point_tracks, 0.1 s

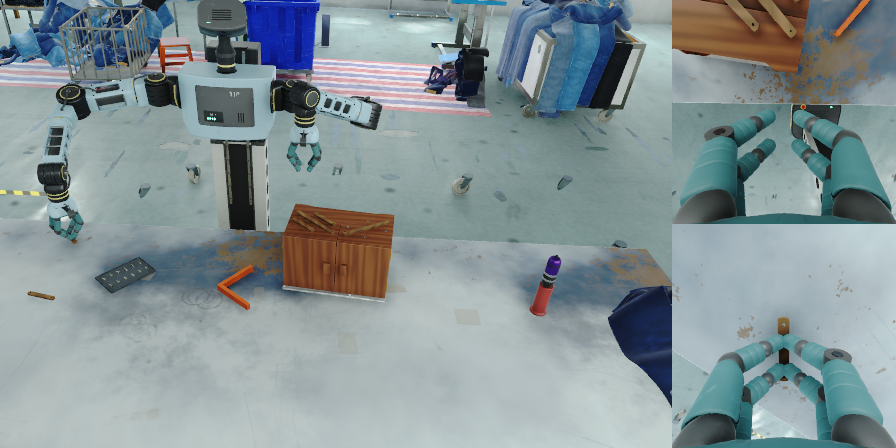R -865 31 1742, -4 83 56, -70 37 -61, 0, tips 18 -6 130, 19 6 130, -19 6 130, -19 -6 130. L -97 -182 1644, -4 83 56, -100 -4 -1, 17, tips 18 17 131, 19 -17 131, -19 -17 131, -19 17 131. Base. Camera 1832, 5 -83 -56
0: (59.4, 200.9, 1.676)
1: (71.4, 231.3, 1.749)
2: (65.2, 233.7, 1.736)
3: (0.018, -0.006, 0.130)
4: (0.019, 0.006, 0.130)
5: (-0.019, 0.006, 0.130)
6: (-0.019, -0.006, 0.130)
10: (303.7, 127.2, 1.577)
11: (297.2, 163.4, 1.644)
12: (309.4, 163.9, 1.645)
13: (0.018, 0.017, 0.131)
14: (0.019, -0.017, 0.131)
15: (-0.019, -0.017, 0.131)
16: (-0.019, 0.017, 0.131)
base: (0.000, 0.000, 0.000)

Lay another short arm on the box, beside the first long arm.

0: (58.6, 198.6, 1.671)
1: (70.7, 229.2, 1.744)
2: (64.5, 231.5, 1.732)
3: (0.018, 0.011, 0.120)
4: (0.019, -0.021, 0.112)
5: (-0.019, -0.022, 0.111)
6: (-0.019, 0.022, 0.111)
10: (303.6, 127.3, 1.577)
11: (297.0, 163.4, 1.644)
12: (309.4, 164.0, 1.644)
13: (0.018, 0.018, 0.132)
15: (-0.019, -0.018, 0.131)
